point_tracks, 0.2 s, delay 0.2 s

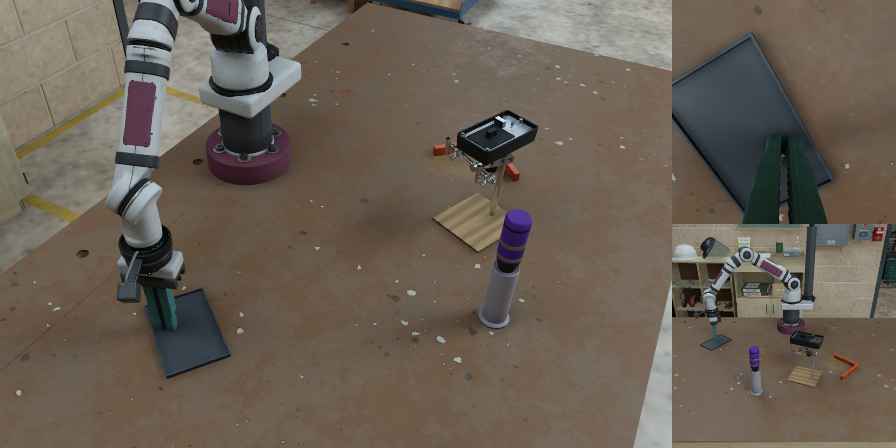R -259 149 971, -1 75 66, -99 -11 12, 5. Camera 767, 1 -75 -66
0: (150.7, 265.0, 0.892)
1: (173.1, 322.1, 0.970)
2: (157.3, 319.9, 0.973)

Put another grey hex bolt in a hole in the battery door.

0: (156.0, 250.4, 0.882)
1: (180.6, 308.7, 0.959)
2: (164.7, 307.6, 0.962)
